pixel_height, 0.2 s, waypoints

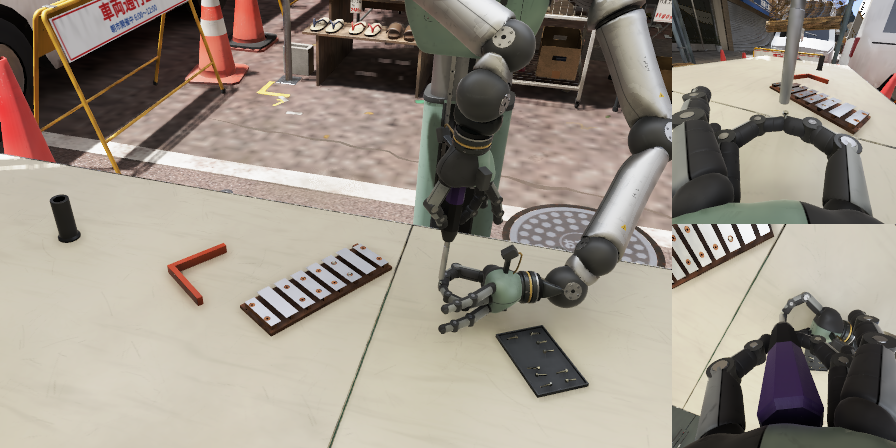R 203 583 892, -6 99 11, 92 1 40, 21, tips 0 -20 144, 23 77 145, 0 19 146, -23 78 145. L 193 734 892, -100 0 -1, -1 0 100, 0, tips 0 7 129, 23 -85 142, 0 -5 130, -23 -85 142. Base. Camera 808, 0 56 83, 100 -1 0

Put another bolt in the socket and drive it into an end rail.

R452217226501501500485t500522491i500500500m500464480r500500500 L438286074t500498498i500501500m500504497r500500500
